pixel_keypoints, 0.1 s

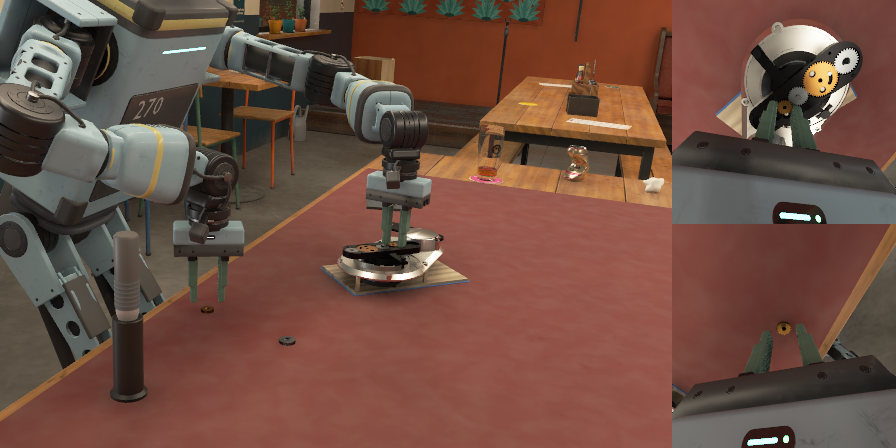R -213 116 1307, -6 96 29, -98 0 -21, 34. L 110 28 1487, -6 96 28, -89 -18 41, 21. Base. Camera 532, 6 -96 -29

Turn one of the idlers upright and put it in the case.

R373500500 L562430500549520499565525502
